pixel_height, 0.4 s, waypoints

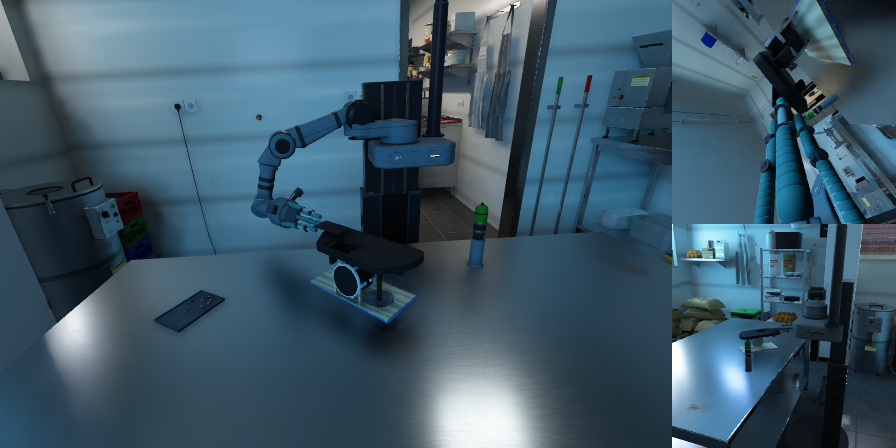R -75 369 931, 73 0 -69, 0 100 0, 32. Base. Camera 512, -2 37 93, 100 5 0

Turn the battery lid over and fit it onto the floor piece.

R320224143
